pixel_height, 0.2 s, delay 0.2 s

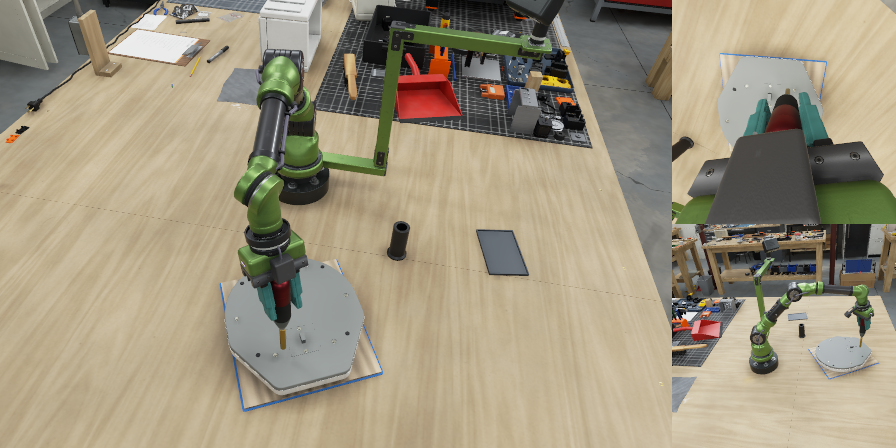R -58 680 492, 14 97 -22, -85 1 -53, 37. Camera 896, 3 70 71, 100 -5 0

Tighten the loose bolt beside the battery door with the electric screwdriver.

R273305218500500500490
